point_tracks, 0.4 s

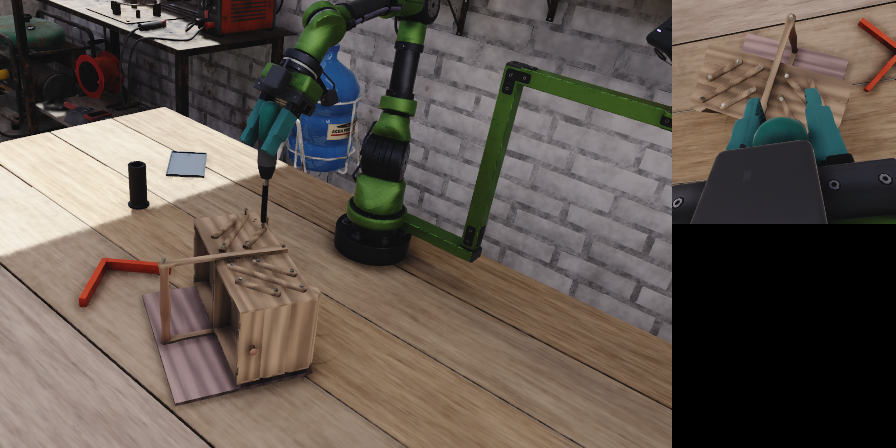R -122 -132 983, -47 88 -6, -78 -38 50, 37. Camera 708, 12 -87 -49
0: (294.5, 75.9, 0.990)
1: (271.9, 146.5, 0.969)
2: (246.5, 135.2, 0.998)

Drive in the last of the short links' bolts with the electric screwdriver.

0: (294.6, 77.0, 0.992)
1: (269.7, 146.5, 0.973)
2: (248.8, 137.2, 0.997)
